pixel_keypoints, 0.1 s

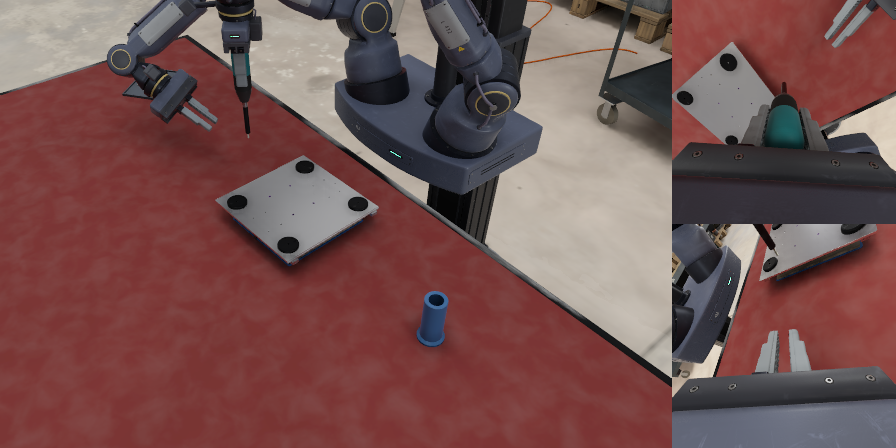R -284 -228 1425, 80 59 11, -56 80 -23, 12. L -184 -293 1248, 0 75 67, -4 -67 75, 35. Base. Camera 872, 0 -74 -67

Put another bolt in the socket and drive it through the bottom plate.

R325287508372332513362347515 L405193494412277485411285505 B500500500
